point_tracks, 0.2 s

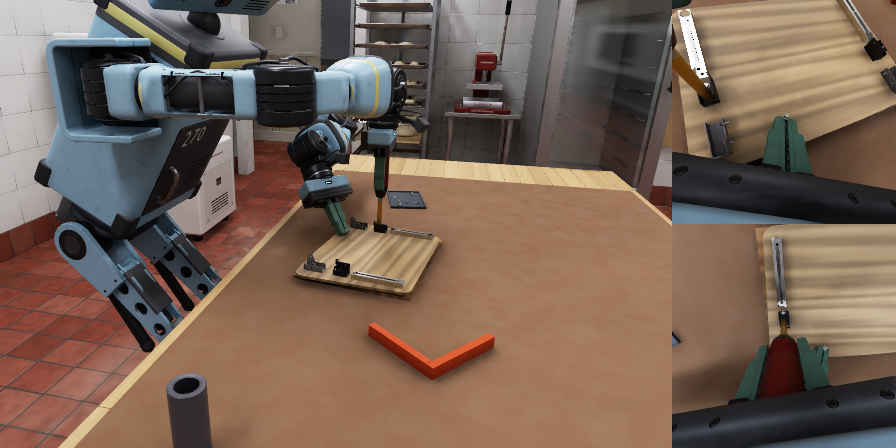R 99 -92 1107, -1 94 34, -23 33 -92, 30. L 14 12 1109, 39 89 -25, -80 19 -57, 2. Base. Camera 426, 2 -94 -35
0: (382.2, 126.5, 1.066)
1: (381.5, 178.3, 1.130)
2: (378.0, 184.1, 1.084)
10: (320.6, 181.5, 1.138)
11: (337.4, 229.5, 1.102)
12: (345.2, 227.6, 1.115)
base: (0.000, 0.000, 0.000)

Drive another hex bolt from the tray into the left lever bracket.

0: (382.0, 128.8, 1.068)
1: (380.0, 182.2, 1.118)
2: (378.7, 184.5, 1.099)
10: (320.7, 181.8, 1.138)
11: (337.7, 229.8, 1.103)
12: (344.9, 228.0, 1.114)
